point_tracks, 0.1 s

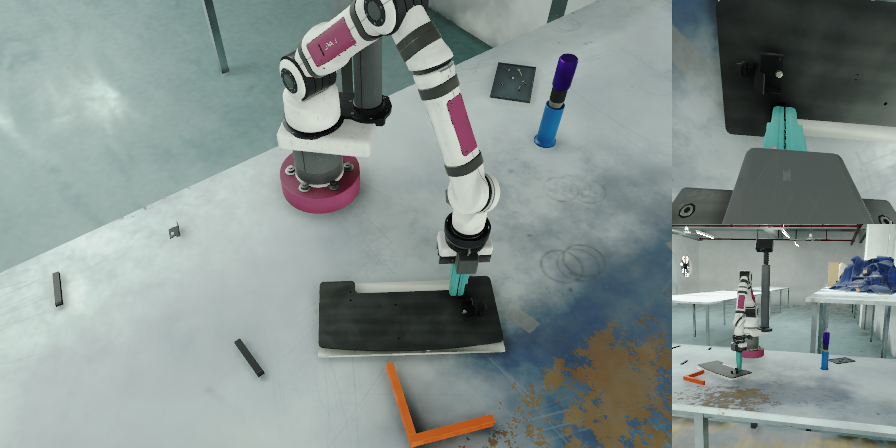R 212 113 976, 6 65 76, -100 4 5, 0. Camera 857, -6 -65 -76
0: (463.1, 244.8, 0.886)
1: (461.4, 286.8, 0.976)
2: (449.8, 287.2, 0.977)

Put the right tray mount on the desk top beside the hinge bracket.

0: (463.5, 244.9, 0.886)
1: (461.5, 287.1, 0.976)
2: (450.0, 287.4, 0.977)
